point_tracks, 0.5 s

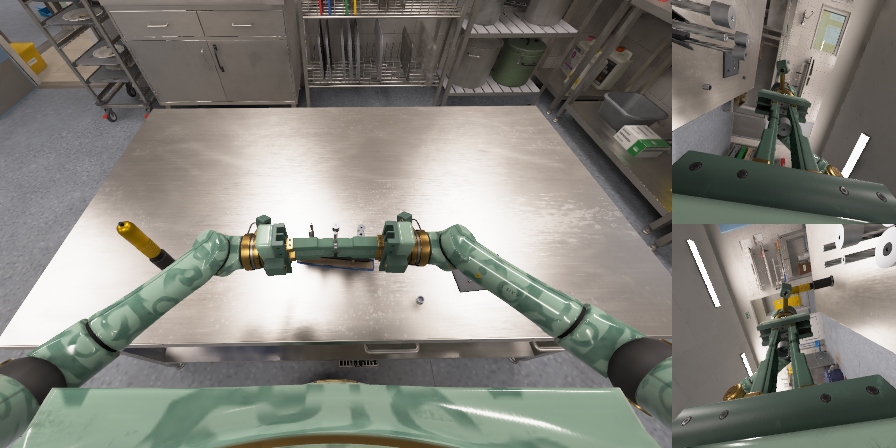R 14 44 500, -100 -1 0, -1 58 82, 18. L -16 44 500, 100 -5 3, 0 -58 -82, 18. Base. Head 0 55. Camera 1431, 0 -57 -82
0: (405.8, 246.9, 0.500)
1: (342.6, 241.4, 0.485)
2: (342.1, 251.4, 0.515)
10: (262.6, 250.1, 0.496)
11: (326.3, 241.4, 0.485)
12: (326.9, 251.5, 0.515)
base: (0.000, 0.000, 0.000)
head: (0.000, 0.958)

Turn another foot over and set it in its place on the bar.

0: (406.6, 247.0, 0.500)
1: (343.5, 239.4, 0.479)
2: (342.7, 253.5, 0.522)
10: (262.0, 250.1, 0.496)
11: (325.9, 243.9, 0.492)
12: (326.2, 249.3, 0.508)
base: (0.000, 0.000, 0.001)
